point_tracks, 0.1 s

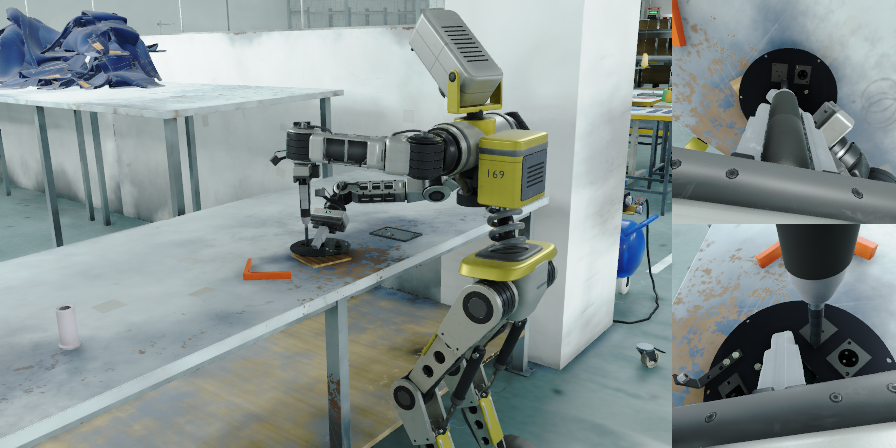R -58 60 2021, -39 76 -53, -87 -11 48, 0. L -88 -61 1999, 4 96 28, 14 -28 95, 30. Base. Camera 649, -3 -96 -27
0: (331.1, 213.0, 2.084)
1: (318.2, 243.6, 2.016)
2: (312.5, 242.8, 2.026)
10: (303.1, 161.9, 1.966)
11: (306.6, 200.0, 2.023)
12: (303.5, 204.3, 1.975)
base: (0.000, 0.000, 0.000)

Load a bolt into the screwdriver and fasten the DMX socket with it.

0: (331.2, 213.5, 2.085)
1: (318.3, 244.2, 2.017)
2: (312.6, 243.4, 2.027)
10: (303.0, 163.7, 1.966)
11: (306.3, 202.1, 2.019)
12: (303.9, 205.6, 1.980)
